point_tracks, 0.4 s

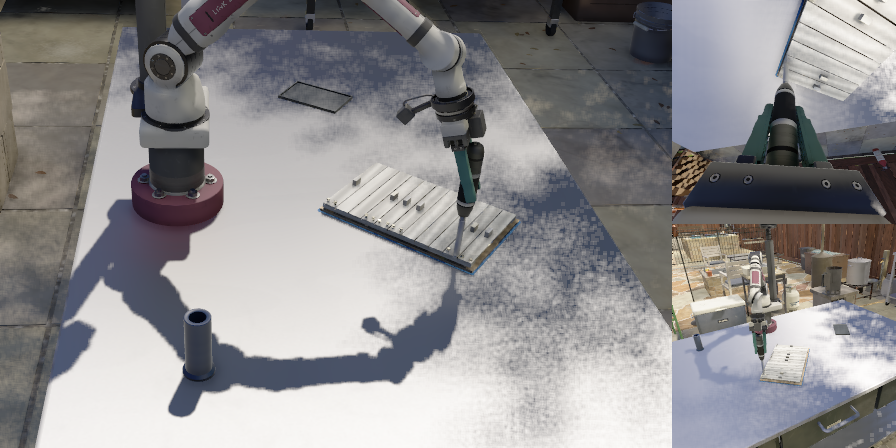R 227 -59 1491, 26 85 46, 29 -52 80, 31. Camera 925, 7 -83 -56
0: (457.2, 123.0, 1.435)
1: (468.7, 195.3, 1.470)
2: (473.7, 180.2, 1.511)

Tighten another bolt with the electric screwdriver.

0: (457.7, 116.9, 1.430)
1: (471.0, 185.0, 1.477)
2: (473.0, 179.2, 1.493)
